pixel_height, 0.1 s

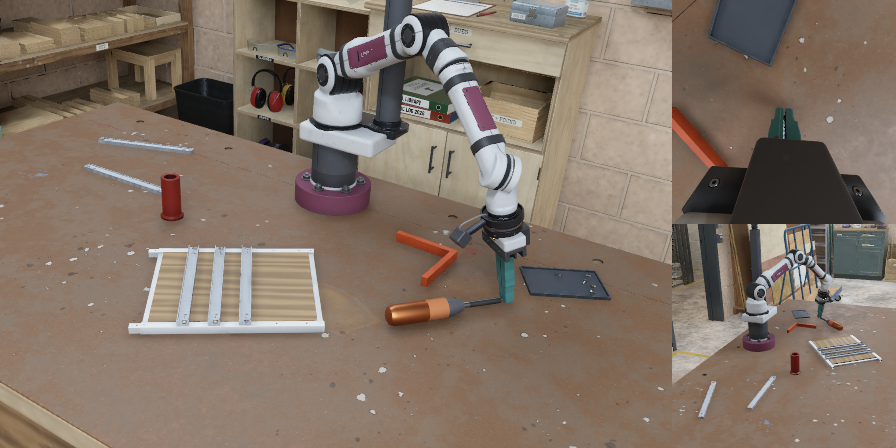R 338 660 1049, 23 97 8, 30 0 -95, 2. Camera 690, 3 46 89, 100 -6 0

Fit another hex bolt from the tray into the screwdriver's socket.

R507294030500501500498
